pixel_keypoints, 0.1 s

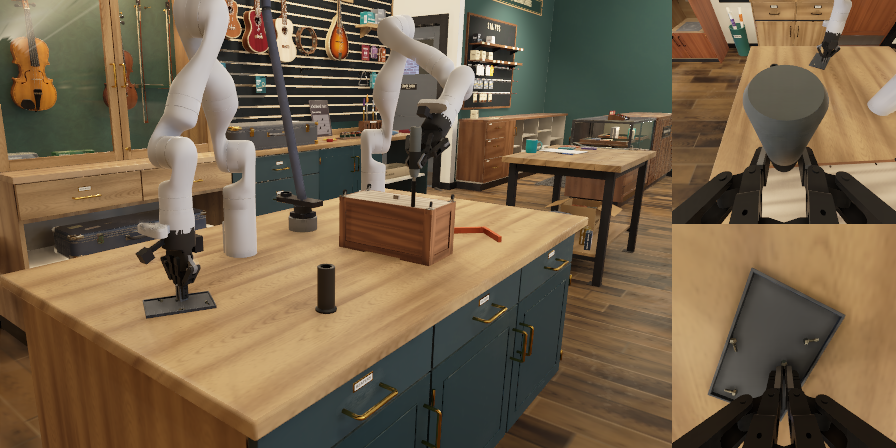R -350 149 1197, 0 97 23, -75 -15 64, 3. L 220 -177 1436, -49 77 -41, -77 -16 62, 30. Camera 464, 1 -97 -24

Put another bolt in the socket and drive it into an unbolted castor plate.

R343521500350599498342594502 L597358500577404494582404507
